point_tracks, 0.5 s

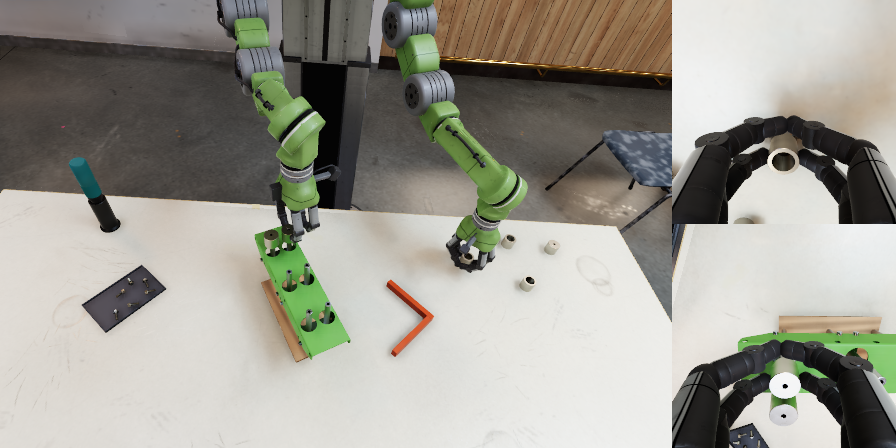R -82 5 861, -7 67 74, 48 68 -56, 0, tips 18 -8 142, 18 4 140, -18 20 146, -18 -20 146. L 321 93 1022, -7 66 75, -75 -53 40, 0, tips 18 8 142, 18 -4 140, -18 -20 147, -18 20 146. Base. Camera 1591, 7 -66 -75
0: (296.0, 183.6, 0.772)
1: (294.2, 222.3, 0.867)
2: (298.2, 228.8, 0.856)
3: (0.018, -0.008, 0.142)
4: (0.018, 0.004, 0.140)
5: (-0.018, 0.020, 0.146)
6: (-0.018, -0.020, 0.146)
10: (479.3, 229.2, 0.932)
11: (459.9, 257.9, 1.026)
12: (466.9, 262.4, 1.018)
13: (0.018, 0.008, 0.142)
14: (0.018, -0.004, 0.140)
15: (-0.018, -0.020, 0.147)
16: (-0.018, 0.020, 0.146)
base: (0.000, 0.000, 0.000)

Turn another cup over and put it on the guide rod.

0: (296.0, 183.3, 0.772)
1: (290.0, 215.5, 0.878)
2: (302.5, 235.3, 0.844)
3: (0.018, -0.029, 0.146)
4: (0.018, 0.029, 0.146)
5: (-0.018, 0.030, 0.146)
6: (-0.018, -0.031, 0.147)
10: (479.3, 229.1, 0.932)
11: (459.9, 257.8, 1.026)
12: (466.9, 262.3, 1.018)
13: (0.018, 0.004, 0.140)
14: (0.018, 0.002, 0.137)
15: (-0.018, 0.005, 0.135)
16: (-0.018, -0.004, 0.135)
